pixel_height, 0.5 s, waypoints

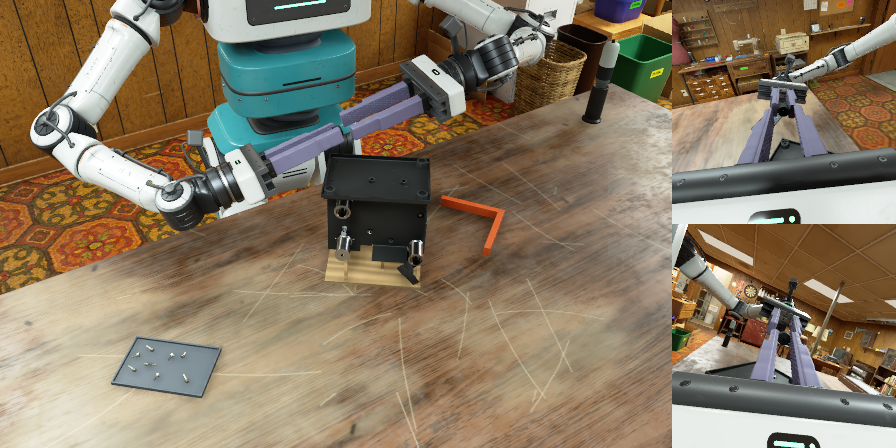R -10 502 850, 89 -26 37, 31 -24 -92, 19. L 24 491 865, -90 26 -35, -37 -2 93, 32. Base. Camera 798, 0 63 78, 100 1 0

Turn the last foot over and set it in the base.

R331134296500500500481 L348126304500500500500 B500500500
